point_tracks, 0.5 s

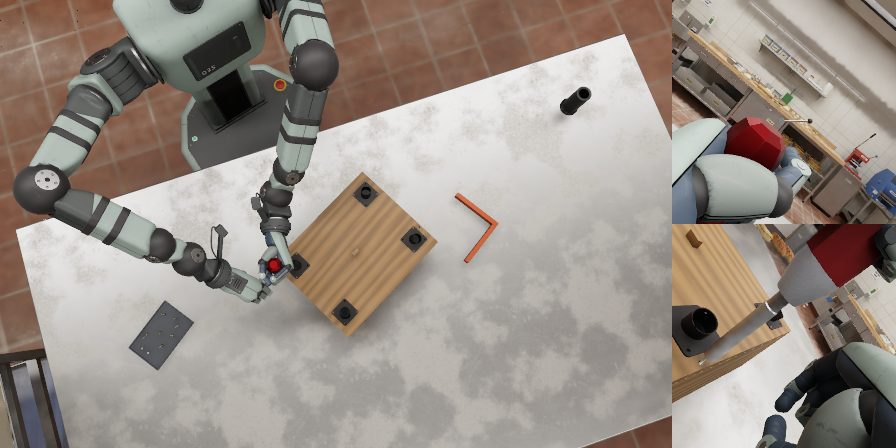R -174 146 1246, 21 25 94, 85 43 -30, 0, tips 14 30 90, 15 48 92, 6 36 63, -8 34 55. L -156 125 1109, -60 78 -20, -80 -57 16, 0, tips 30 -54 86, 16 -29 61, 5 -28 60, -7 -25 56. Base. Camera 1418, 0 -15 -99
0: (239.5, 278.8, 1.133)
1: (255.5, 285.0, 1.249)
2: (262.6, 289.1, 1.243)
3: (0.014, 0.030, 0.090)
4: (0.015, 0.048, 0.092)
5: (0.006, 0.036, 0.063)
6: (-0.008, 0.034, 0.055)
10: (294.5, 238.5, 1.134)
11: (254.6, 281.8, 1.111)
12: (262.3, 287.6, 1.108)
13: (0.030, -0.054, 0.086)
14: (0.016, -0.029, 0.061)
15: (0.005, -0.028, 0.060)
16: (-0.007, -0.025, 0.056)
base: (0.000, 0.000, 0.000)

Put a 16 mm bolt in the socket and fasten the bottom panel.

5: (0.005, 0.036, 0.063)
6: (-0.008, 0.033, 0.055)
10: (294.7, 238.9, 1.136)
11: (254.9, 282.0, 1.114)
12: (262.5, 287.8, 1.111)
13: (0.028, -0.063, 0.080)
14: (0.018, -0.038, 0.045)
15: (0.005, -0.038, 0.048)
16: (-0.008, -0.035, 0.043)
